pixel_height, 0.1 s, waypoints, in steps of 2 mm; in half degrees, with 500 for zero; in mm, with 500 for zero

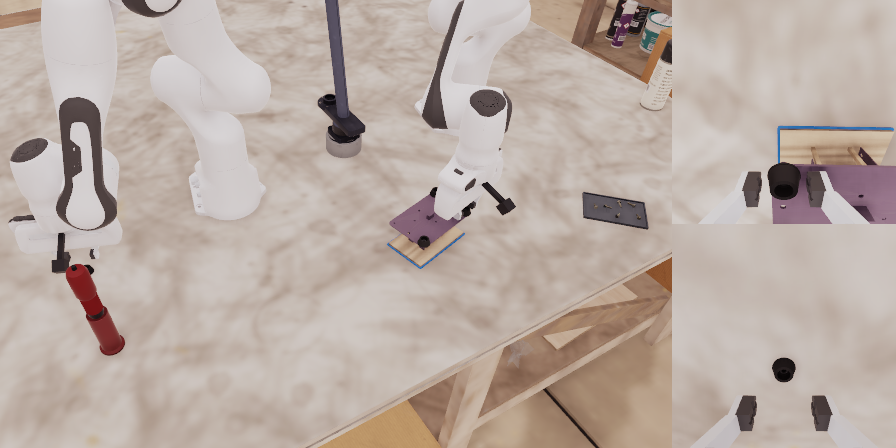R -556 889 816, 0 100 0, -99 0 -15, 46. L 294 861 932, 1 100 0, -72 1 -69, 38. Camera 1705, 0 70 72, 100 0 0

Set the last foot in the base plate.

R081260398501500500500 L465207422500500501500
